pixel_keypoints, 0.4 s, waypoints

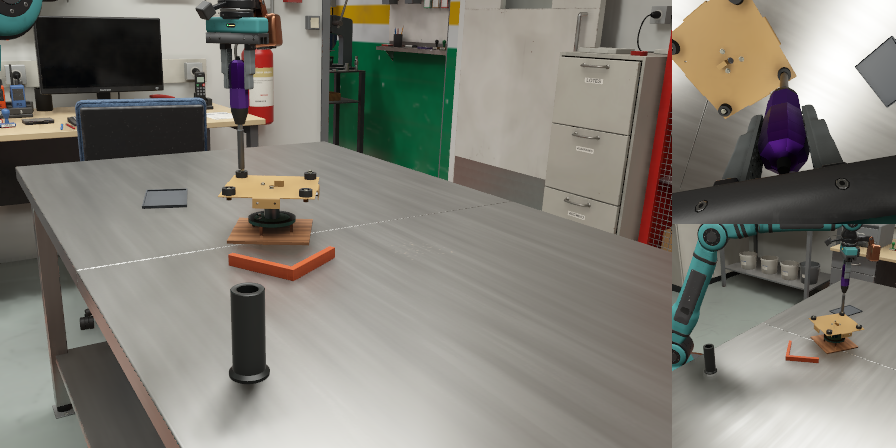R -189 -275 1287, -1 95 30, -94 -11 32, 34. Base. Camera 398, 2 -96 -29

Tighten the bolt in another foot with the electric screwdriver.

R401196502413292503393291500 B500500500
